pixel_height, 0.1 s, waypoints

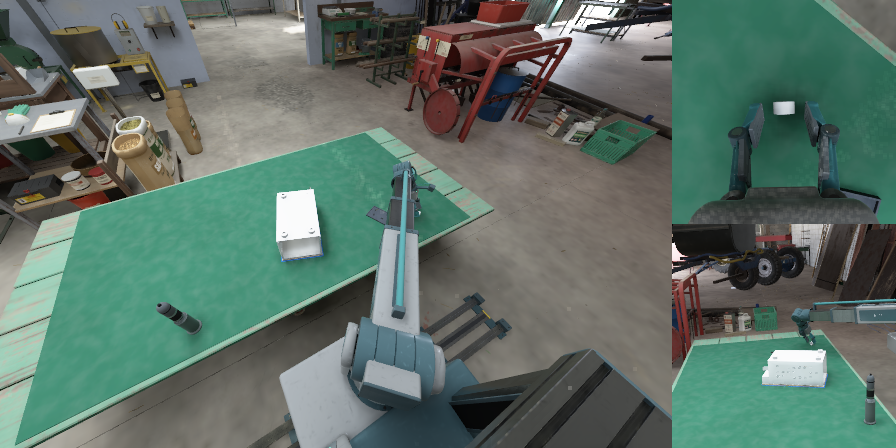R 390 773 745, 47 86 -19, -37 0 -93, 47. Base. Head -28 50. Camera 806, 0 76 65, 100 0 0

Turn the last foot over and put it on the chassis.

R415211021500500500497 B500501500
